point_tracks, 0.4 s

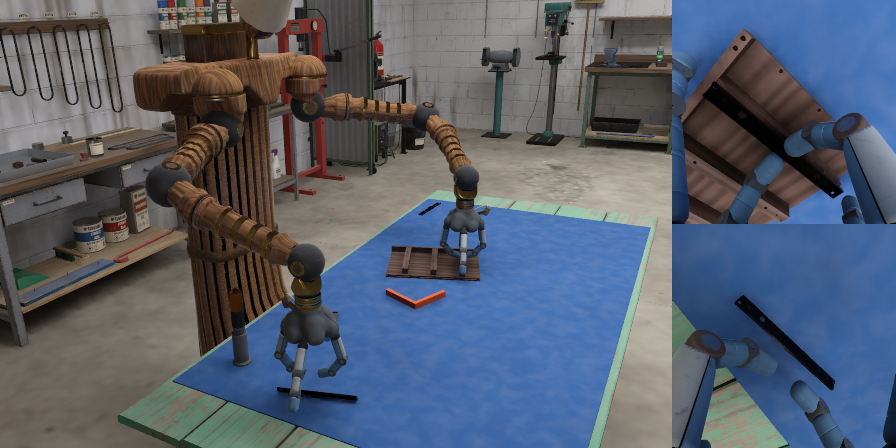R -55 348 1427, 3 94 33, 97 4 -22, 27, tips 0 -23 162, 146 0 157, 0 23 163, -146 0 157. L 434 114 2128, 2 94 33, 98 4 -17, 10, tips 0 14 163, 123 0 173, 0 -15 163, -123 0 174. Base. Camera 866, -3 -94 -33
0: (308.6, 327.9, 1.387)
1: (301.2, 373.0, 1.433)
2: (321.0, 375.0, 1.422)
3: (0.000, -0.023, 0.162)
4: (0.146, 0.000, 0.157)
5: (0.000, 0.023, 0.163)
6: (-0.146, 0.000, 0.157)
10: (463.0, 223.1, 2.088)
11: (465.8, 256.3, 2.125)
12: (456.9, 255.9, 2.130)
13: (0.000, 0.014, 0.163)
14: (0.123, 0.000, 0.173)
15: (0.000, -0.015, 0.163)
16: (-0.123, 0.000, 0.174)
base: (0.000, 0.000, 0.000)

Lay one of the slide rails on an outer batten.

0: (308.6, 327.7, 1.388)
1: (301.2, 372.8, 1.433)
2: (321.0, 374.9, 1.422)
3: (0.000, -0.024, 0.162)
4: (0.145, 0.000, 0.158)
6: (-0.145, 0.000, 0.158)
10: (463.2, 224.8, 2.091)
11: (464.6, 257.8, 2.128)
12: (458.7, 257.5, 2.132)
13: (0.000, 0.011, 0.160)
14: (0.122, 0.000, 0.174)
15: (0.000, -0.011, 0.159)
16: (-0.122, 0.000, 0.174)
